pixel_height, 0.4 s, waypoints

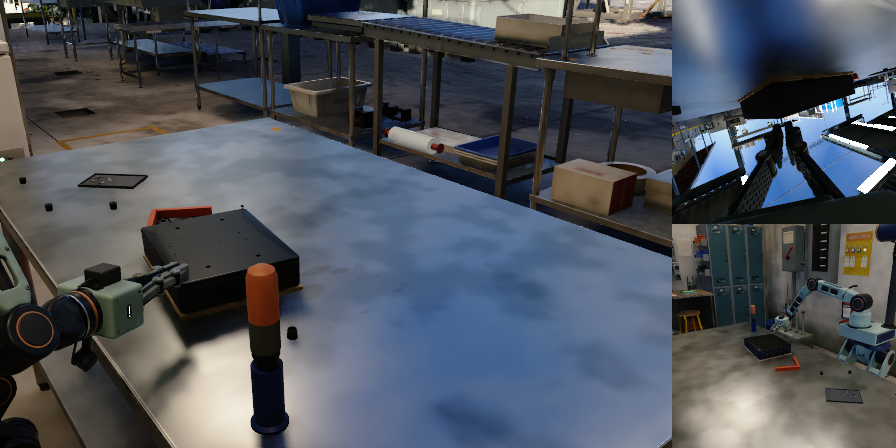R -254 447 881, 41 15 90, -91 3 41, 6. Base. Camera 532, 0 38 92, 100 1 0

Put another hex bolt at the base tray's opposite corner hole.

R174274082500500500494
